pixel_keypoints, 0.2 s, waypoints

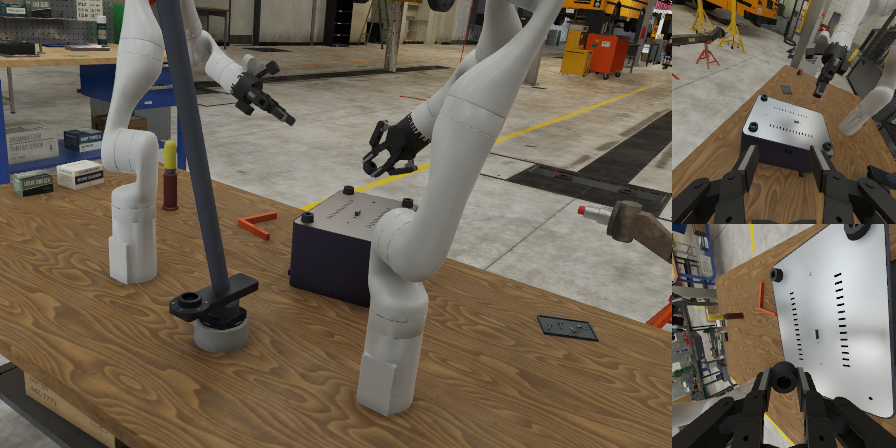R 88 -134 1330, -64 48 61, 52 85 -12, 27. L -132 -271 1517, 76 61 -21, -27 0 -96, 57. Camera 627, 10 -93 -35

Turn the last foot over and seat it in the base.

R572364493534412492544430491 L401292504430335512437344512
